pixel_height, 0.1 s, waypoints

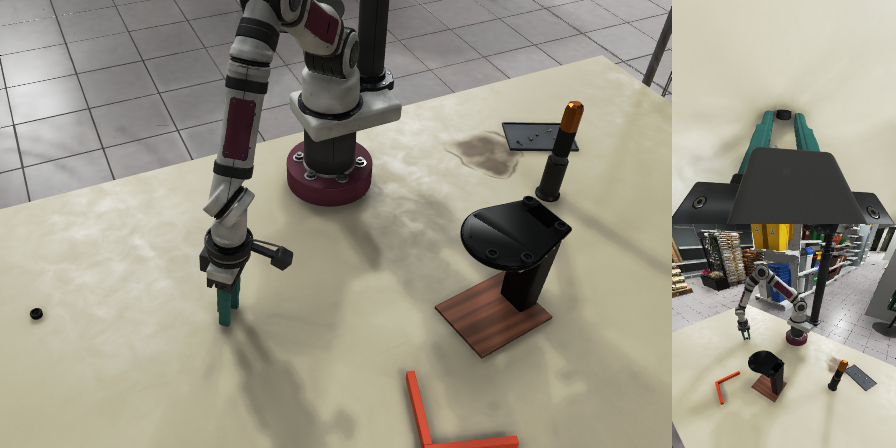R -154 855 683, -9 100 3, 26 0 97, 26. Camera 871, 2 69 72, 100 -2 0

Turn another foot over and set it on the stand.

R230311015506500522501
